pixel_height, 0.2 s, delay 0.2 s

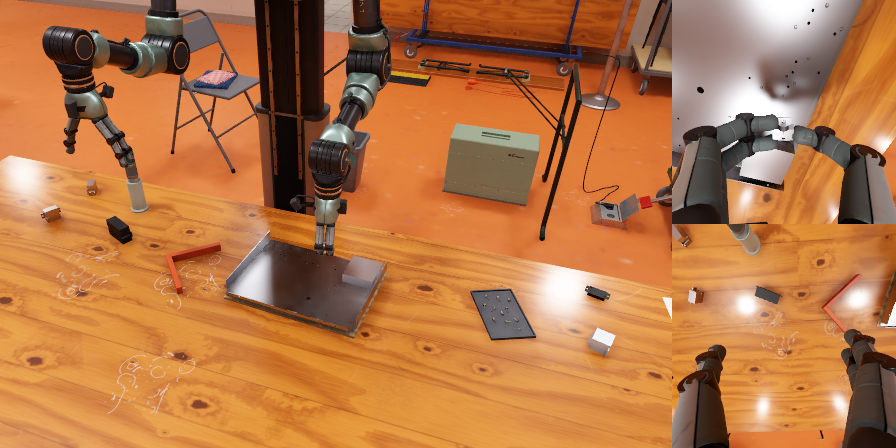R -515 554 1063, 0 100 1, 95 0 -32, 126, tips 0 -75 146, 12 74 147, -12 74 147. L -9 760 1000, -1 100 -2, 13 2 99, 13, tips 0 16 129, 12 -13 130, -12 -13 130. Base. Camera 827, 1 57 82, 100 -2 0

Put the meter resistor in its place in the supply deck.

R097152273 L307253038498529500487t500497498i500503499m500502499 B500500500
